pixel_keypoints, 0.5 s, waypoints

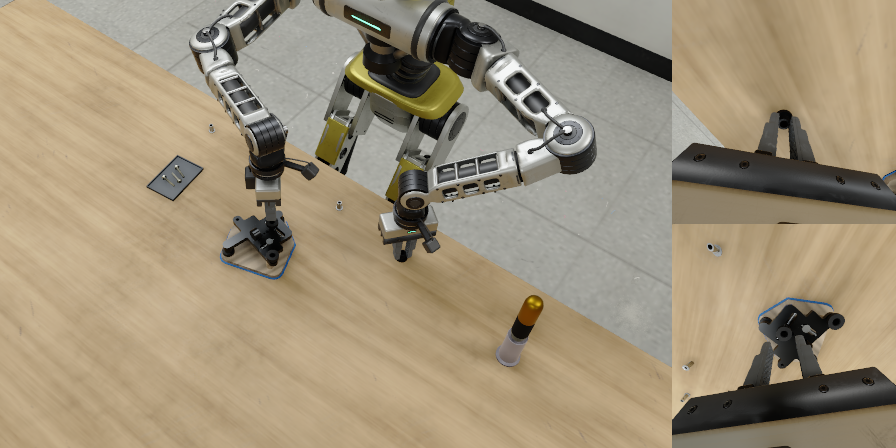R -134 -34 1413, -3 60 80, 5 80 -60, 32. L 142 60 1462, -3 60 80, -97 16 -16, 15. Base. Camera 1228, 2 -60 -80

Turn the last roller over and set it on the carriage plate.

R421386519437440511437468502 L572471480555521484568519484 B500500500
